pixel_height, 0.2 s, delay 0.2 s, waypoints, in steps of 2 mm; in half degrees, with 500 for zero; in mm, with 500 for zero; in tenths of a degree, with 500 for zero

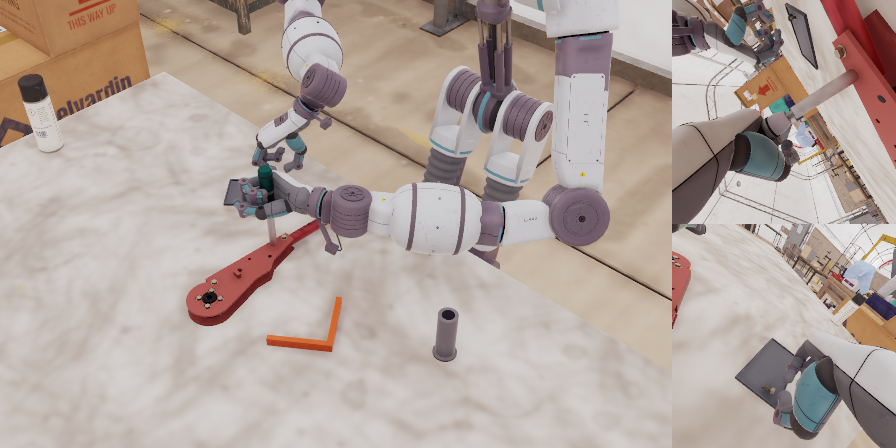R -166 1167 1518, 0 100 0, -100 0 -6, 5, tips 24 40 133, 26 76 135, 8 54 93. L -243 1026 1236, -96 -3 -29, 28 6 -96, 0, tips 47 -77 128, 30 -52 80, 8 -50 80. Base. Camera 1970, -2 66 75, 100 3 0

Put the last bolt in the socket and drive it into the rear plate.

R279170401500500500501t500499501i500500500m500500500 L230200473499500501500t499497498i501493494m500499499 B500500500
